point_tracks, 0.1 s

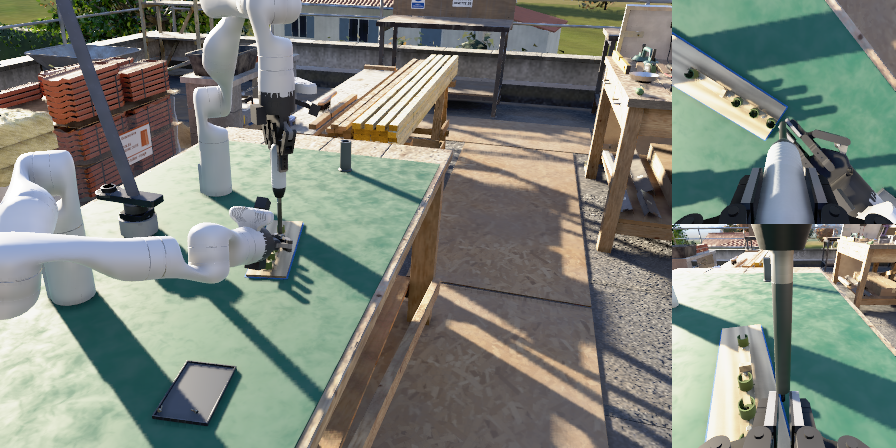R -134 35 1324, 28 -5 96, 95 14 -27, 8. L -123 -141 1271, -1 91 41, 48 36 -80, 32. Camera 702, 1 -91 -42
0: (252.9, 243.0, 1.209)
1: (269.4, 237.6, 1.328)
2: (281.0, 239.5, 1.320)
10: (276.1, 101.6, 1.222)
11: (283.0, 160.6, 1.250)
12: (273.1, 154.0, 1.292)

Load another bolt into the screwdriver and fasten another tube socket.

0: (252.8, 243.2, 1.209)
1: (269.0, 237.5, 1.328)
2: (281.3, 239.6, 1.320)
10: (276.5, 101.5, 1.222)
11: (280.1, 158.4, 1.263)
12: (276.3, 155.9, 1.279)
